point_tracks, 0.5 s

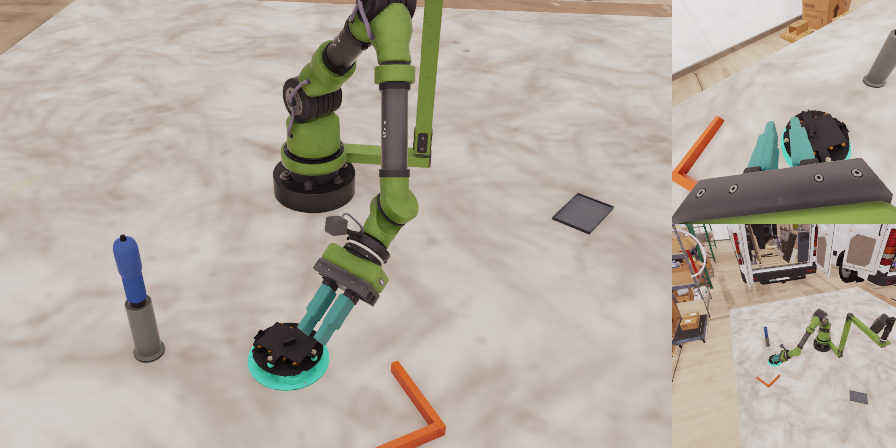R -30 153 990, -54 81 -21, -77 -38 51, 20. Camera 787, 0 -81 -59
0: (358.7, 260.0, 1.015)
1: (325.1, 335.2, 0.979)
2: (304.0, 322.5, 1.000)

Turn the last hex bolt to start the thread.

0: (334.3, 249.7, 0.958)
1: (324.3, 333.3, 0.976)
2: (301.4, 322.1, 0.993)
